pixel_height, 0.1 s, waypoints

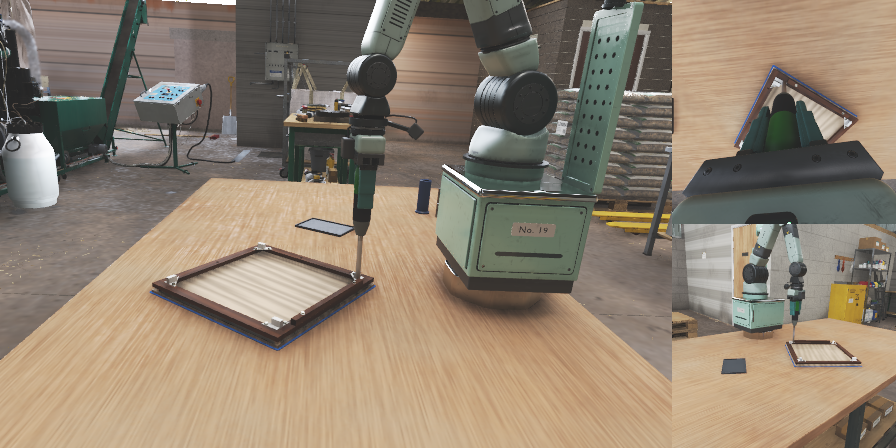R 63 207 851, 1 100 0, 12 0 -99, 35. Camera 396, 2 29 96, 100 -5 0

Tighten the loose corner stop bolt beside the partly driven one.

R362199188500500501490
